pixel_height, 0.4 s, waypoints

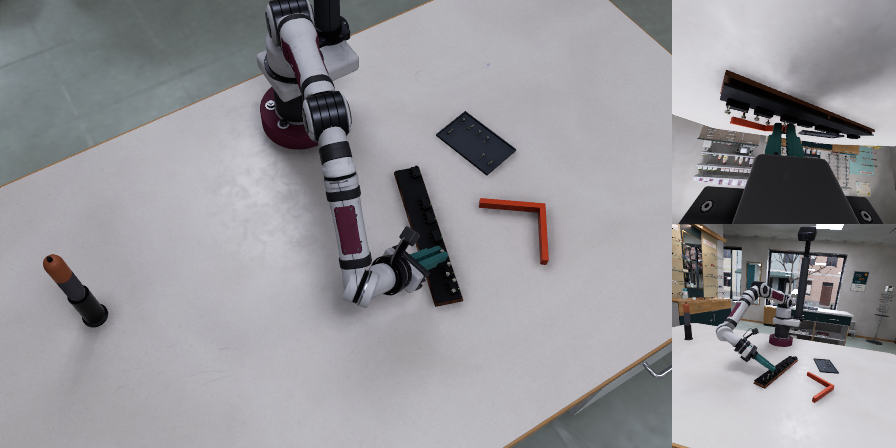R 183 1142 605, 63 56 54, -67 4 74, 6. Camera 1184, -1 86 51, 100 1 0

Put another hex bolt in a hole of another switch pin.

R437254040500500500500
